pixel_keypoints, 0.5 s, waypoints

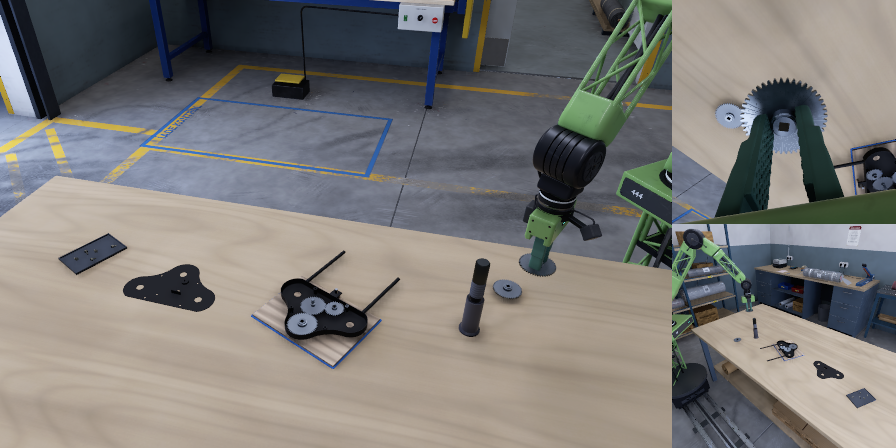R 397 81 1059, 0 81 58, -63 45 -63, 21. Base. Camera 923, 0 -81 -59

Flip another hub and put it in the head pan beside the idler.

R713485499702554497696566502 B583429499
